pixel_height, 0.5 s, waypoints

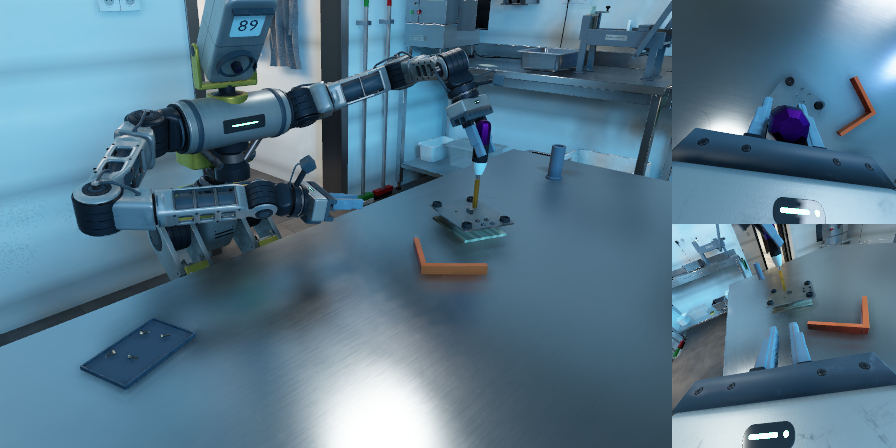R 38 409 1053, 88 19 44, 44 3 -90, 16. L 341 335 1190, 37 86 -35, -69 0 -73, 32. Base. Camera 521, 0 40 92, 100 0 0

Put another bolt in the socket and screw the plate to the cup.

R319220099546525558496 L483152178500500500490 B500500500
